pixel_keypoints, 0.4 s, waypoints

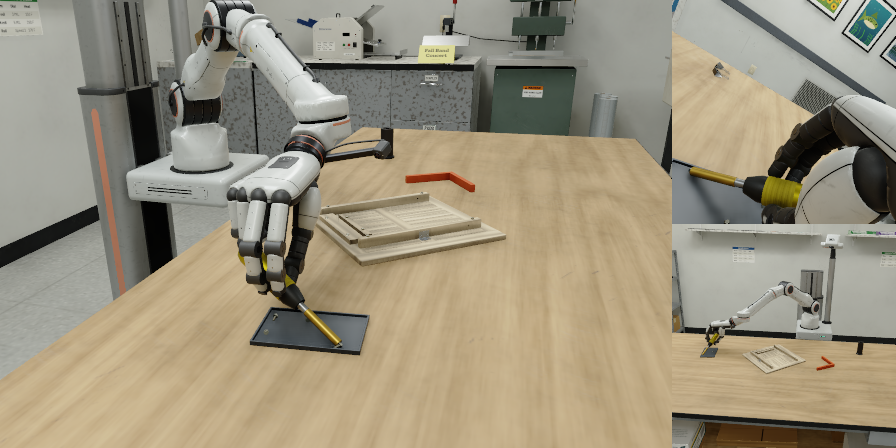R -77 77 778, -8 100 -3, -41 -6 -91, 25, tips 20 43 176, 33 90 177, 9 89 178, -14 61 80, -31 59 72. Base. Camera 1167, -1 -94 -34

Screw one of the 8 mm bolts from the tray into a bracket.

R461452497460581488448583505t502523493i499490497m500489495r500501500l501500501 B500500500
